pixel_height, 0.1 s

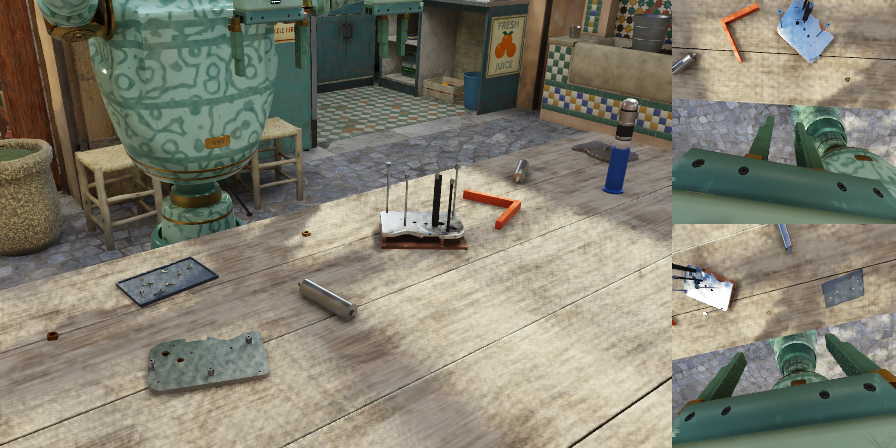R -113 207 1111, 0 100 0, -82 0 -58, 110. L 115 215 1314, 1 100 1, -91 2 -42, 28. Base. Camera 553, 0 42 91, 100 0 0

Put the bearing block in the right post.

R247081321500500500500 L378071299501524498499 B500500500
